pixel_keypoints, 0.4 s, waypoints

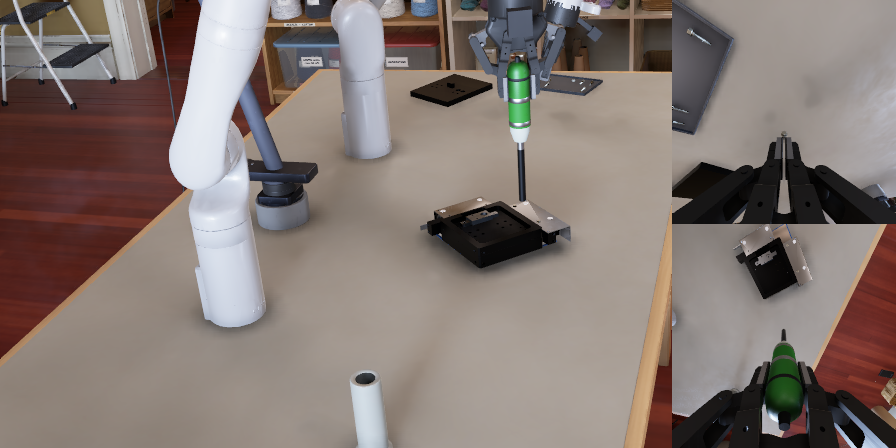R 259 -201 1470, 12 89 44, 99 -9 -8, 31. L 465 -344 2296, -22 93 28, -5 28 -96, 2. Camera 851, -12 -89 -44

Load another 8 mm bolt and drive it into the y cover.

R663154547660273544673270546 L720207476698286475700287472
